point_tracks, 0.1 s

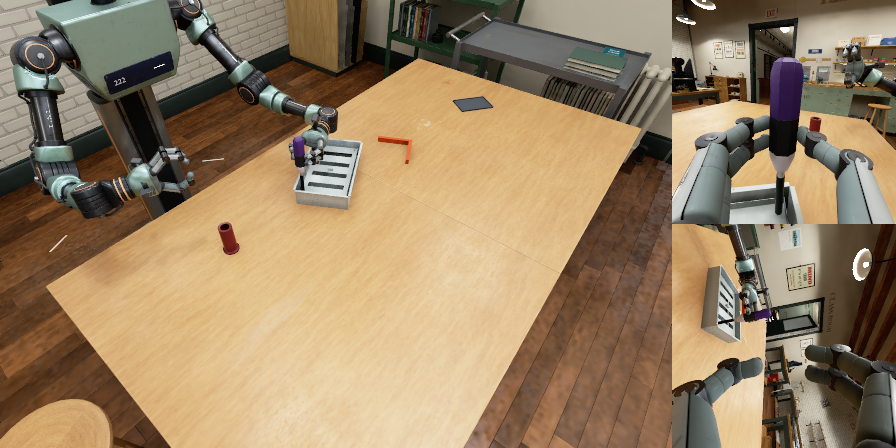R -366 -147 978, 87 -39 31, 2 -59 -81, 40, tips 0 -29 129, 12 28 131, -12 28 131. L -107 -203 1176, -33 66 -67, -94 -24 24, 24, tips 0 20 145, 12 -21 146, -12 -21 146. Base. Camera 877, -1 -69 -72
0: (141.7, 181.6, 0.941)
1: (193.5, 173.0, 1.002)
2: (186.9, 156.1, 0.953)
3: (0.000, -0.029, 0.129)
4: (0.012, 0.028, 0.131)
5: (-0.012, 0.028, 0.131)
10: (314.6, 136.3, 1.257)
11: (293.3, 155.0, 1.181)
12: (306.7, 157.9, 1.171)
13: (0.000, 0.020, 0.145)
14: (0.012, -0.021, 0.146)
15: (-0.012, -0.021, 0.146)
base: (0.000, 0.000, 0.000)

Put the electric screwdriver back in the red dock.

0: (141.7, 181.6, 0.941)
1: (193.5, 173.2, 1.002)
2: (186.9, 156.1, 0.953)
4: (0.012, 0.028, 0.130)
10: (314.4, 136.1, 1.256)
11: (295.4, 155.2, 1.179)
12: (304.3, 157.1, 1.172)
13: (0.000, -0.003, 0.135)
14: (0.012, -0.003, 0.139)
15: (-0.012, -0.003, 0.139)
